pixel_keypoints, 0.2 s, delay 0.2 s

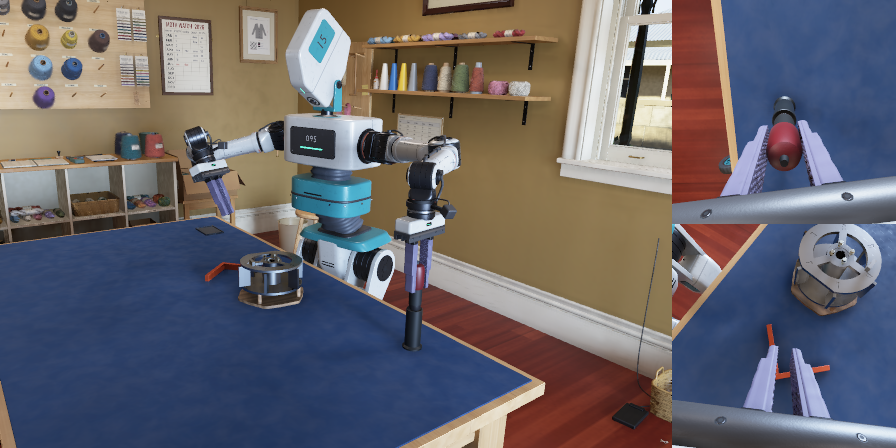R -353 -42 1748, 39 92 2, -50 22 -84, 17. L 190 142 1269, -2 96 26, -73 17 -66, 37. Base. Camera 622, 3 -97 -26

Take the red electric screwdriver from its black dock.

R375429531384481543376484544 L582515500576590510582587490
